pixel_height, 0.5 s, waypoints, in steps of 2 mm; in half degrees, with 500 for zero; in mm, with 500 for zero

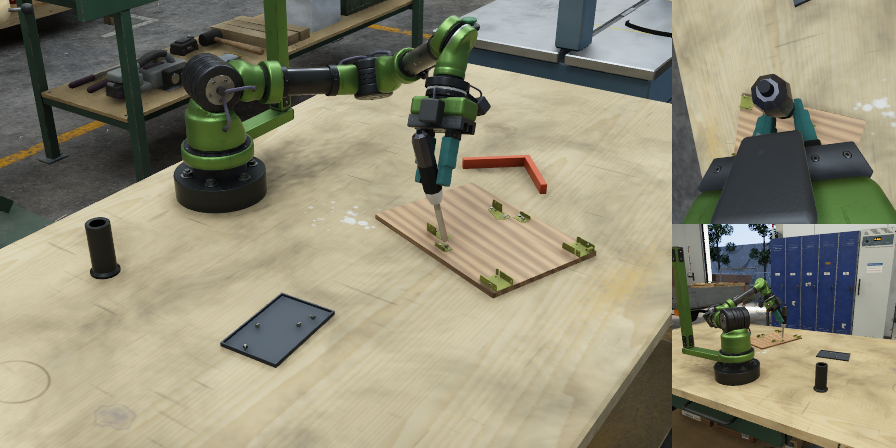R 140 604 1247, -17 85 -50, -80 17 57, 28. Camera 1503, -1 48 88, 100 2 0

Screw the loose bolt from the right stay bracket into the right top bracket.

R434179446500500500472
